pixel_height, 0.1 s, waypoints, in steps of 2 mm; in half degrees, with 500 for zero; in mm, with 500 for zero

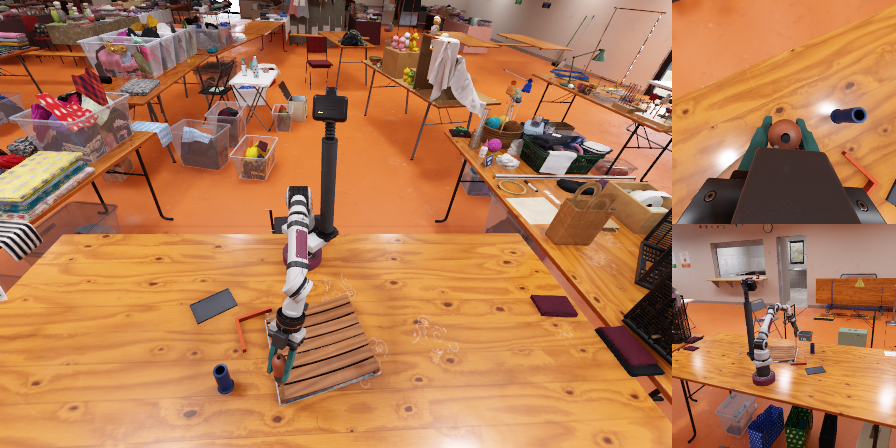R -109 784 380, -19 91 -37, -90 -1 45, 34. Camera 979, 3 62 78, 100 -5 0

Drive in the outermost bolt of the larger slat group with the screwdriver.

R277371097500500500466
